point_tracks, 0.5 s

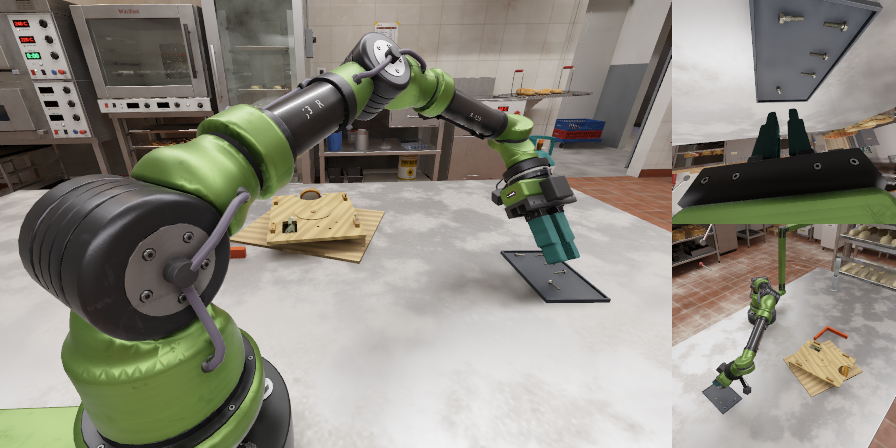R 351 47 486, 22 94 -26, 95 -15 28, 16. Camera 314, -1 -90 -43
0: (530.3, 183.2, 0.517)
1: (551.3, 254.9, 0.481)
2: (568.5, 250.9, 0.491)

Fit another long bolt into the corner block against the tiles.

0: (527.5, 184.6, 0.522)
1: (551.8, 254.5, 0.481)
2: (567.5, 250.9, 0.491)
